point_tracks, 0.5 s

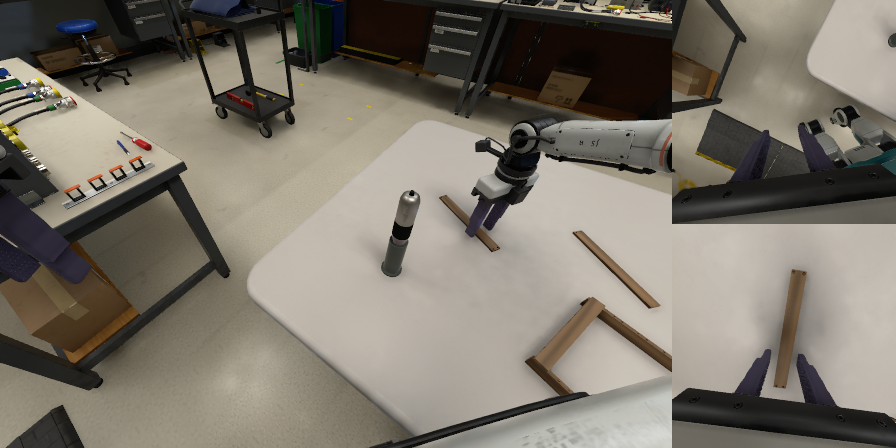R 371 10 699, 0 68 74, 92 -29 26, 48. L -327 51 308, 0 67 74, 100 3 -3, 52. Base. Head -13 48. Camera 546, 0 -67 -74
0: (499.7, 191.2, 0.611)
1: (468.6, 230.6, 0.690)
2: (489.2, 222.9, 0.708)
10: (-70.0, 186.1, 0.219)
11: (77.7, 268.6, 0.308)
12: (16.4, 266.7, 0.309)
base: (0.000, 0.000, 0.000)
head: (-0.227, 0.838)

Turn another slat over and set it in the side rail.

0: (499.0, 193.4, 0.615)
1: (474.3, 229.8, 0.700)
2: (482.7, 226.7, 0.707)
10: (-70.2, 186.2, 0.219)
11: (77.6, 268.7, 0.307)
12: (16.3, 266.8, 0.309)
